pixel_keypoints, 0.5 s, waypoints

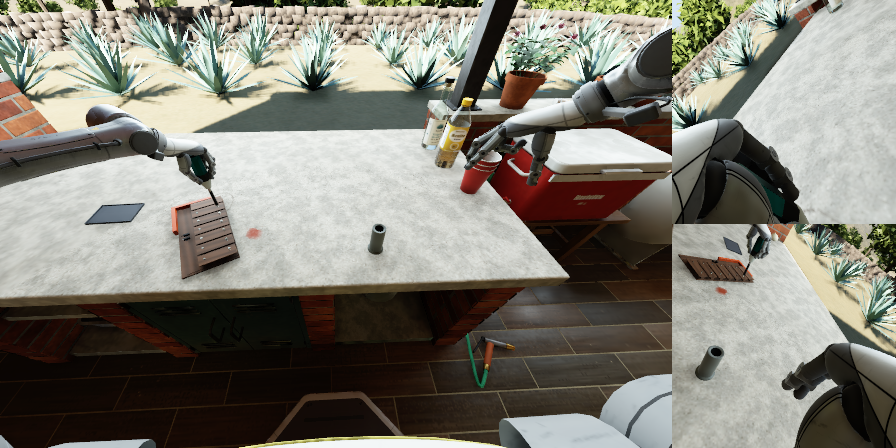R 357 -114 486, 0 70 72, -79 -44 42, 104, tips 9 -10 133, 26 112 135, 7 112 136, -11 43 71. L -409 -145 696, -2 63 77, -50 66 -56, 22, tips 16 -32 133, 25 -66 135, 6 -75 136, -12 -65 131. Base. Camera 552, 0 -69 -72

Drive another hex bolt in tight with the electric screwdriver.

R697334500693435503633408497t500500501i500500500m500500500r500500499 L350376500365433506372425494t501475491i499510496m500515494r501504499 B500500500
